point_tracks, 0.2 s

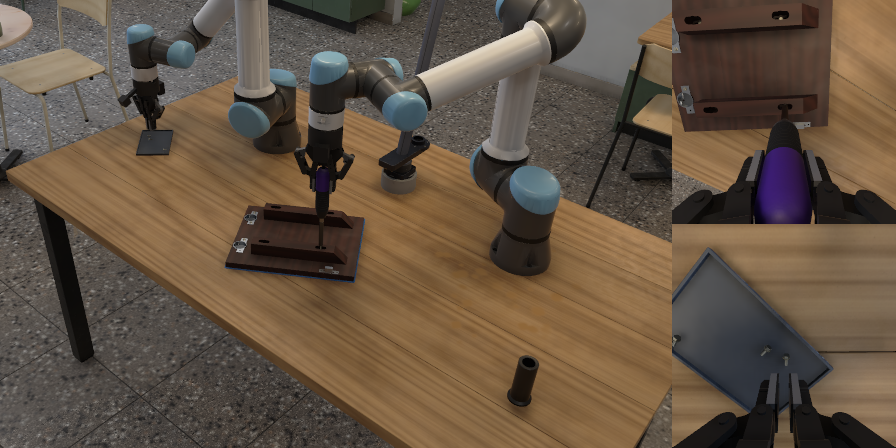R -566 -312 2194, -4 81 59, -76 -41 50, 8. L -29 -94 1614, -5 81 59, 98 15 -11, 31. Camera 1866, 4 -81 -59
0: (145.3, 84.7, 2.124)
1: (152.6, 122.4, 2.187)
2: (146.8, 119.4, 2.201)
10: (324.4, 134.1, 1.543)
11: (333.2, 182.7, 1.611)
12: (310.9, 179.6, 1.617)

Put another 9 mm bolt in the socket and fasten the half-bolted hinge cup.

0: (145.3, 84.7, 2.124)
1: (152.7, 122.5, 2.187)
2: (146.7, 119.3, 2.201)
10: (324.4, 134.9, 1.544)
11: (331.0, 183.2, 1.613)
12: (313.0, 180.6, 1.617)
